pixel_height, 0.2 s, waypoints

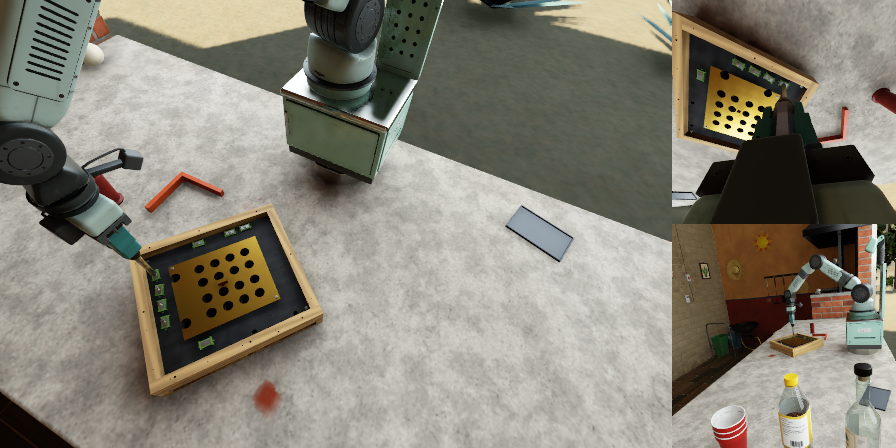R -329 465 247, 0 100 0, -88 0 47, 29. Camera 644, 5 84 54, 100 -6 0

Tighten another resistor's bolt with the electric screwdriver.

R111238207500500500471
